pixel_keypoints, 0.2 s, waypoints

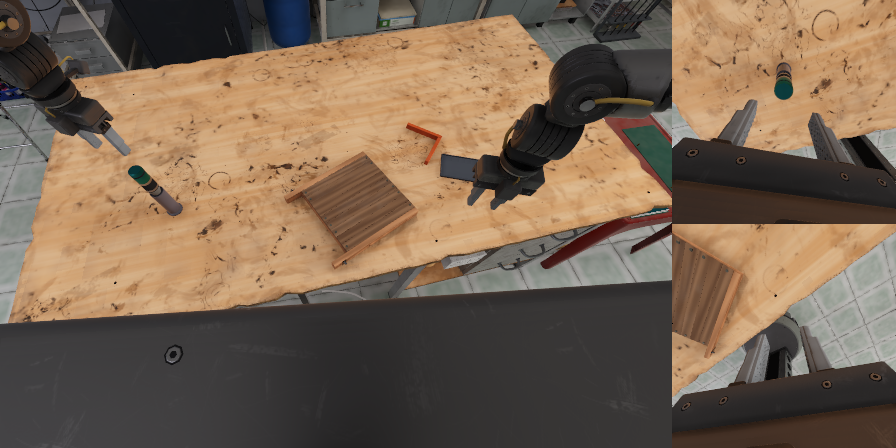R 327 -50 639, -1 45 89, 98 18 -8, 40. L -511 -177 651, 0 44 90, 96 25 -13, 65. Base. Camera 804, 0 -44 -90

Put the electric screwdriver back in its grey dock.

R675414500 L227315494289387495257375495 B500500500
